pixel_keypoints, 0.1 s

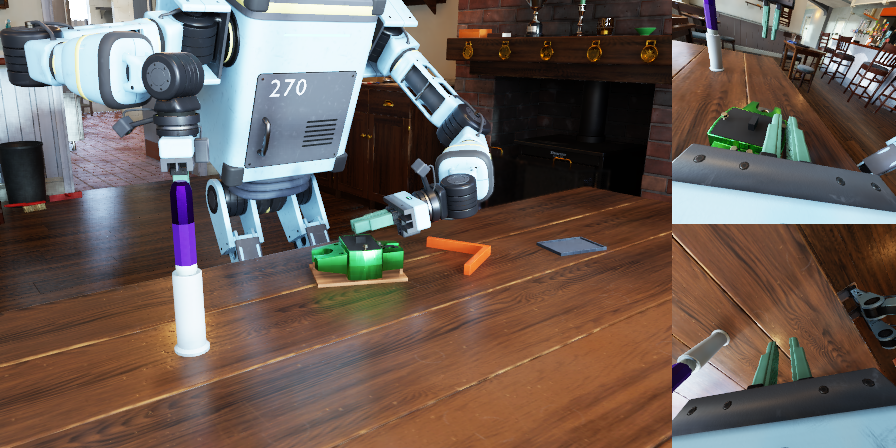R -242 -22 993, 1 96 27, -16 -27 95, 17. L 43 3 1168, -94 27 -19, -27 -27 93, 8. Base. Camera 405, 0 -96 -28

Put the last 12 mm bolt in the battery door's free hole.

R342366499347482500349474500 L579476501519500498523504504 B500500500
